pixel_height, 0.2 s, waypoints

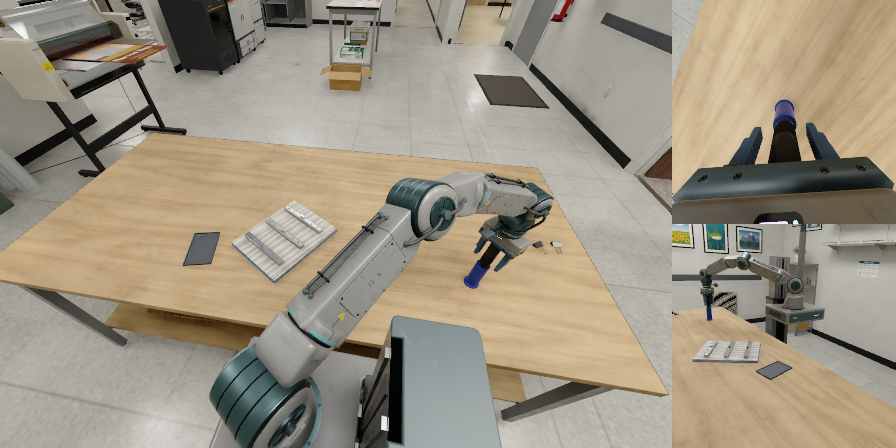R 448 649 471, -3 100 -1, -48 -1 88, 62. Base. Head -80 47. Camera 785, 0 73 68, 100 0 0

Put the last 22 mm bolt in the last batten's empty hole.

R488256145 B500500500
